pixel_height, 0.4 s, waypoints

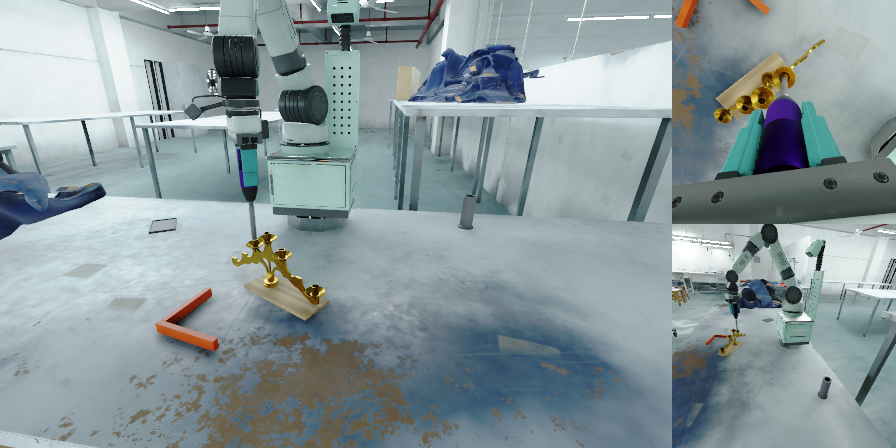R -181 154 660, 0 100 0, -44 0 90, 36. Camera 401, 0 36 93, 100 0 0

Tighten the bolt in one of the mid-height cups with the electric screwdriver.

R248178246501500499490
